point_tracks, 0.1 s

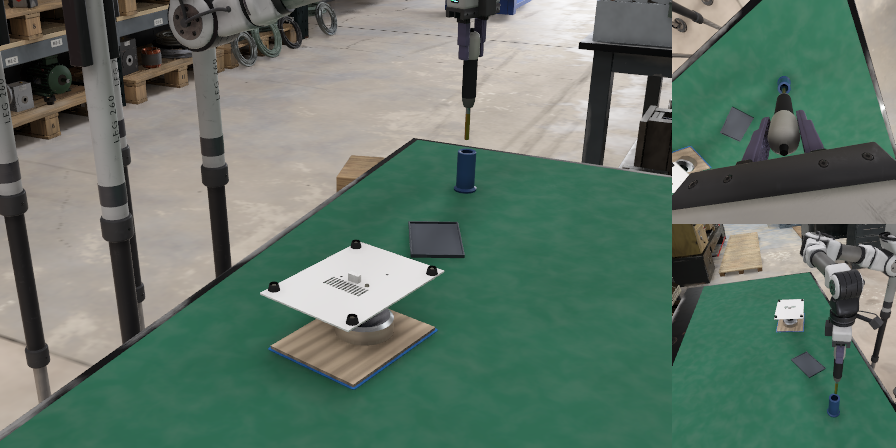R 270 -344 1712, 1 92 40, 74 -28 61, 35. Base. Camera 670, -1 -92 -40
0: (473.2, -10.4, 1.664)
1: (461.2, 53.2, 1.695)
2: (478.7, 49.1, 1.728)
base: (0.000, 0.000, 0.000)

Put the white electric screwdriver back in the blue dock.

0: (473.0, -11.0, 1.663)
1: (466.7, 51.3, 1.705)
2: (473.2, 49.7, 1.717)
